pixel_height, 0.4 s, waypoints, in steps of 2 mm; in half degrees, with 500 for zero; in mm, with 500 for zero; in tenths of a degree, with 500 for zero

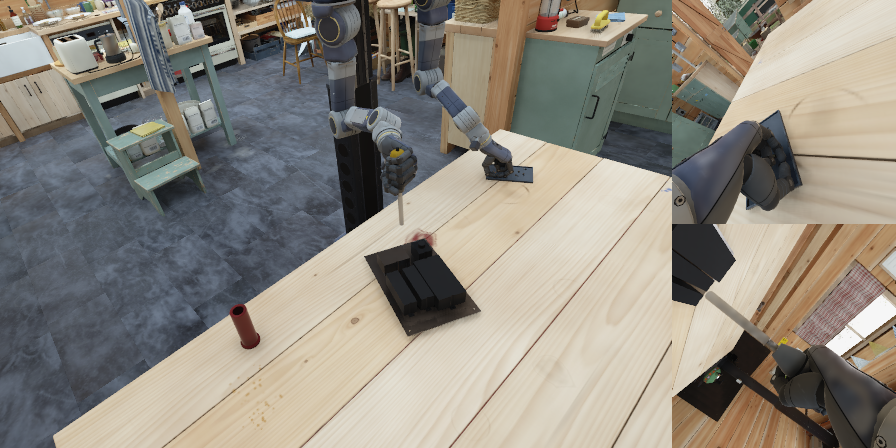R 50 499 738, -55 7 -83, 83 8 -55, 0, tips 36 65 102, 20 37 73, 6 34 71, -9 29 66, -20 30 67. L 462 804 1177, 1 100 0, -97 1 25, 0, tips 18 -38 106, 19 -56 108, 6 -43 74, -10 -40 66, -22 -39 59. Base. Camera 1562, -7 62 78, 99 12 0

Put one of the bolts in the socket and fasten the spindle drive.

R384185532500500500500t498504497i499505479m500509486r498513491l499508478 L495178376501500500500t500498500i501504500m500500500r500500500l501500501 B500500500
